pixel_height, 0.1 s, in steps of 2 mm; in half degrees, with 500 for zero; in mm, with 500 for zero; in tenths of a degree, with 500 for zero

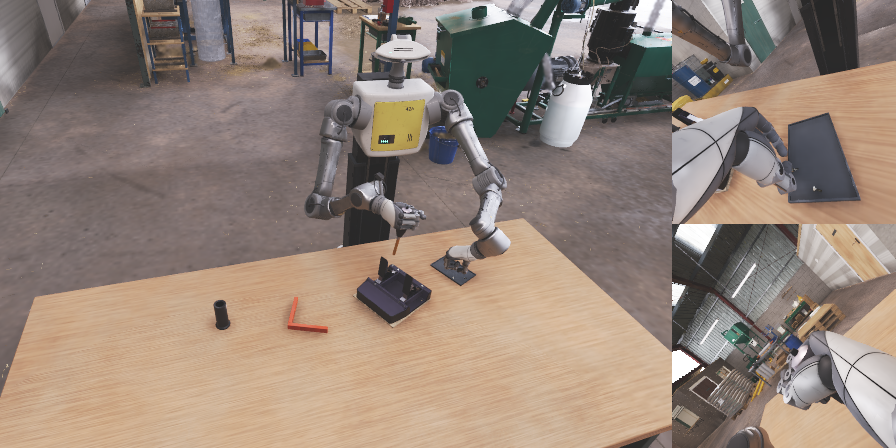R 315 788 1145, 99 7 -9, -9 -4 -99, 0, tips 22 61 116, 21 37 77, 6 37 77, -10 33 71. L 488 1090 1240, 4 100 8, 87 0 -50, 1, tips 18 -38 122, 19 -64 124, 7 -47 80, -11 -43 71. Base. Camera 1892, 2 58 81, 100 -4 0

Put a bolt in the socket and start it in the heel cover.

R425216552500500501500t502508496i500512485m500508483r501510485 L453273391500499500499t500500501i500500500m500500500r500500500 B500500500
